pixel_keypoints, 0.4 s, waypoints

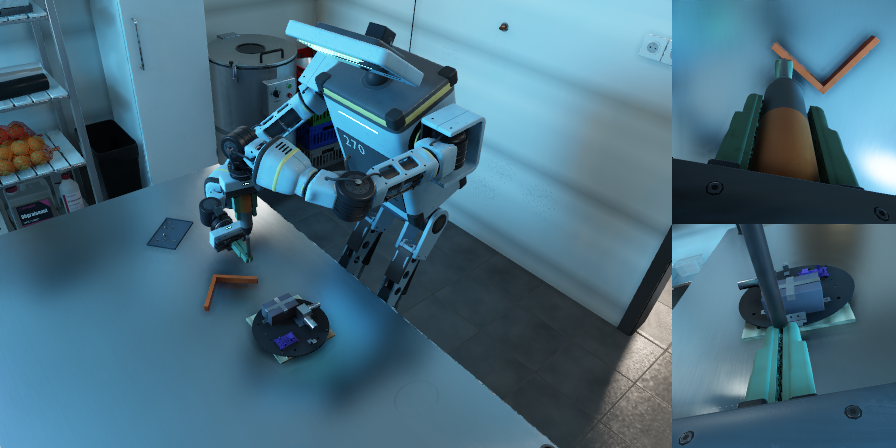R -254 96 1549, 61 63 -47, -77 35 -53, 1. L -242 -29 1446, -3 81 59, -89 25 -38, 34. Base. Camera 1113, 5 -80 -60

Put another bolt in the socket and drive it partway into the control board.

R390507499415544501407550498 L406424499406483504413481495 B500500500
